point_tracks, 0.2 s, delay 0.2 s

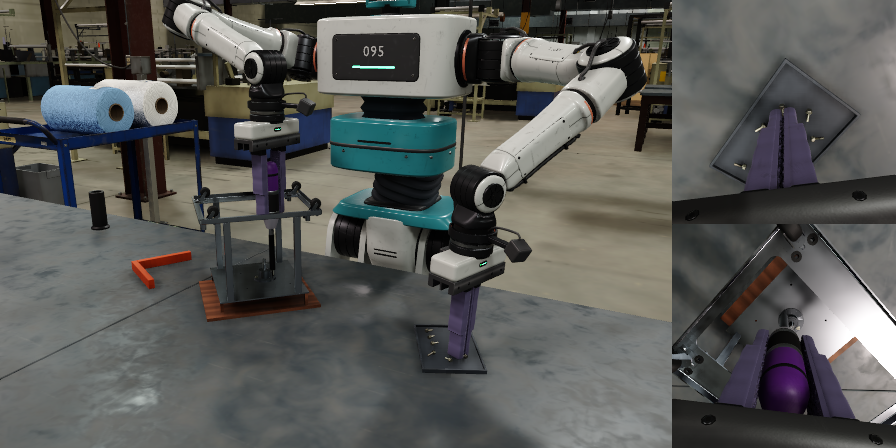R -125 -30 1092, 0 96 29, -59 23 -77, 33. L 193 195 898, -4 95 32, -75 19 -64, 2. Base. Camera 459, 0 -96 -29
0: (267.4, 144.4, 1.058)
1: (278.7, 204.2, 1.112)
2: (260.0, 210.0, 1.072)
10: (466.1, 277.1, 0.859)
11: (453.3, 349.3, 0.891)
12: (461.8, 344.8, 0.905)
base: (0.000, 0.000, 0.000)

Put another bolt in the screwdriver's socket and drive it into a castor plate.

0: (268.1, 145.3, 1.058)
1: (277.7, 205.6, 1.109)
2: (262.5, 210.3, 1.076)
10: (466.3, 277.1, 0.859)
11: (453.9, 349.1, 0.891)
12: (461.6, 344.9, 0.904)
